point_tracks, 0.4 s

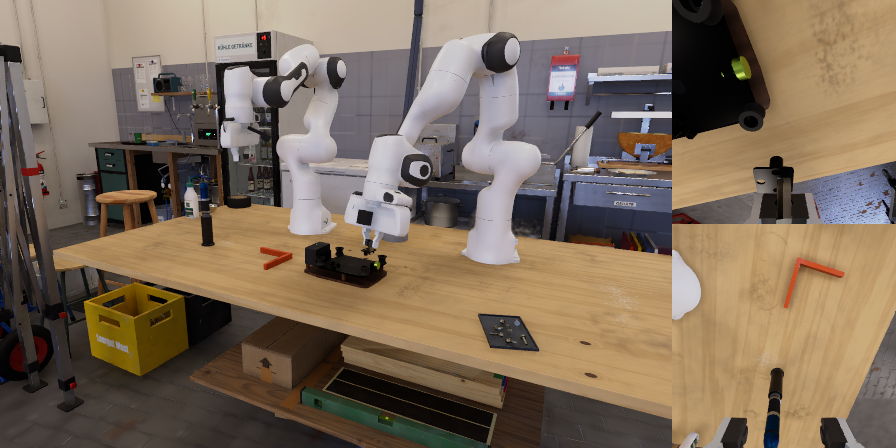R -315 -226 1430, 0 97 25, -28 24 -93, 52. L 93 48 1133, -17 98 9, 67 18 -72, 9. Camera 1229, 0 -97 -25
0: (238.8, 118.3, 1.400)
1: (245.8, 154.4, 1.464)
2: (235.5, 156.3, 1.397)
10: (378.1, 196.3, 1.122)
11: (374.1, 242.3, 1.122)
12: (366.1, 239.9, 1.143)

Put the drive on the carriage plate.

0: (214.5, 120.4, 1.440)
1: (224.2, 155.5, 1.500)
2: (208.8, 157.2, 1.440)
10: (350.7, 193.9, 1.194)
11: (346.9, 236.9, 1.194)
12: (341.0, 235.7, 1.205)
